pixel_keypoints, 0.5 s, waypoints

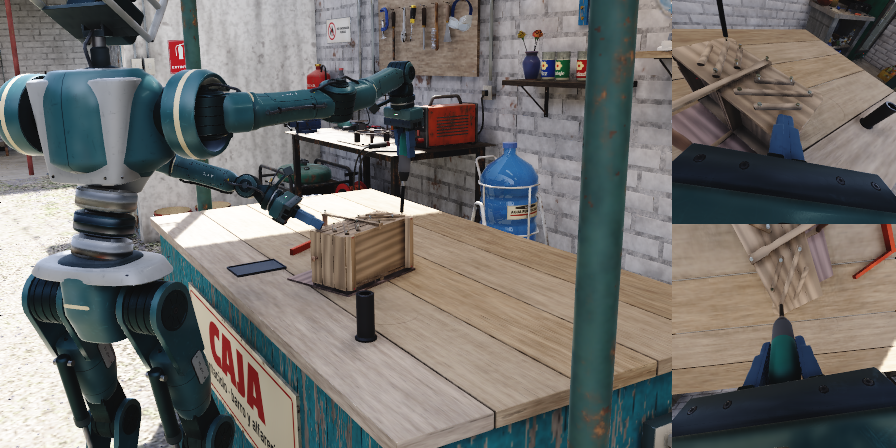R 187 -193 1865, 10 94 32, -56 -21 80, 32. L -46 0 1800, 88 47 -8, -22 25 -94, 0. Base. Camera 599, -3 -97 -24

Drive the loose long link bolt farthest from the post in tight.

R560326499568392506563392493 L441466500480501500482498500 B500500500
